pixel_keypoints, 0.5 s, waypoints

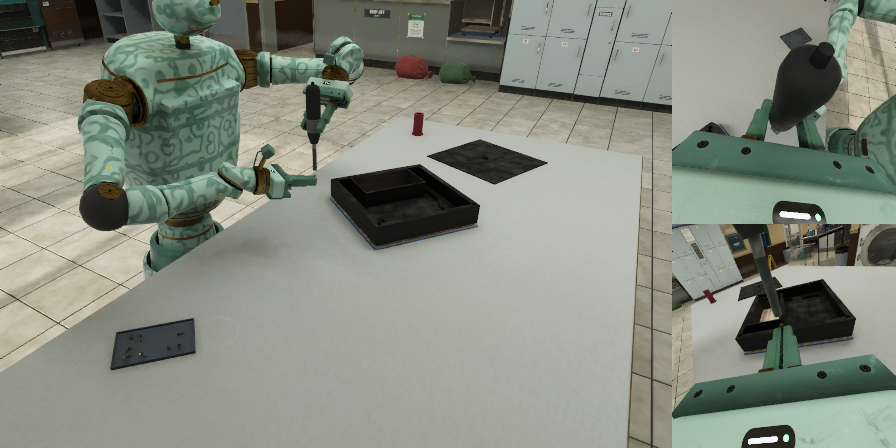R -64 -111 1192, 89 -4 46, 43 45 -78, 2. L -56 -238 1122, -38 89 -25, -87 -25 43, 35. Base. Camera 1407, 0 -87 -50

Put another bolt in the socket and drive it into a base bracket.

R417438490462435488464439493 L495290500473351493480353507 B500500500
